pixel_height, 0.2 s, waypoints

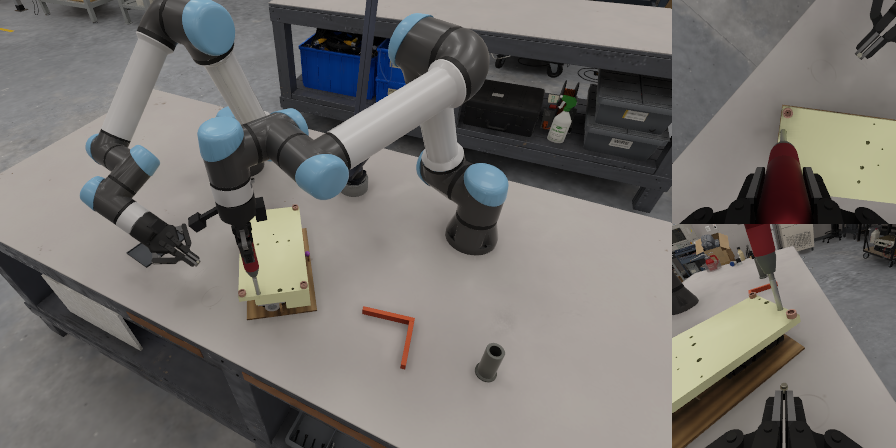R -389 789 706, 78 54 -32, -50 22 -84, 2. L -208 655 614, -1 100 1, -27 -1 96, 33. Camera 911, -2 69 72, 100 2 0

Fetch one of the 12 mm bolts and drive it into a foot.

R210265146471471470498 L247248252500501499490
